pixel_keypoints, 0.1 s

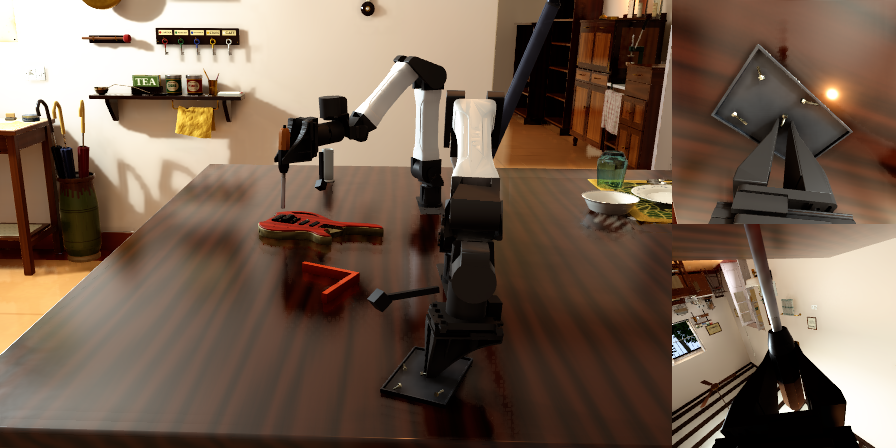R -135 -159 1679, -72 24 -65, 69 23 -68, 27. L 139 213 997, -5 96 28, -6 -28 96, 14. Camera 1262, 1 -96 -28

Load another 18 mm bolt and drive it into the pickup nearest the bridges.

R481391500440402498450406502 L600601500590707496594718505
